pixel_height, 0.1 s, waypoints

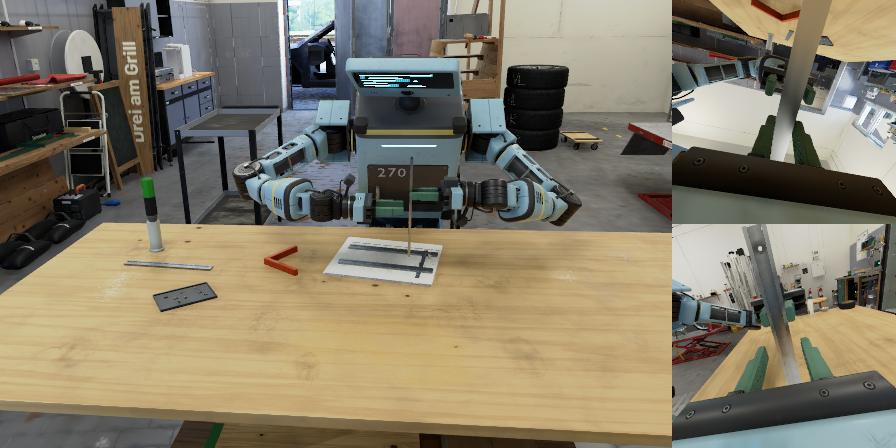R 161 476 1388, 100 1 -10, -10 0 -100, 46. L 201 437 1383, -100 0 9, -9 0 -100, 24. Base. Camera 681, -1 35 94, 100 2 0

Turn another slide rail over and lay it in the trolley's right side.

R398207205500500500499 L413193244500500500486 B501499500
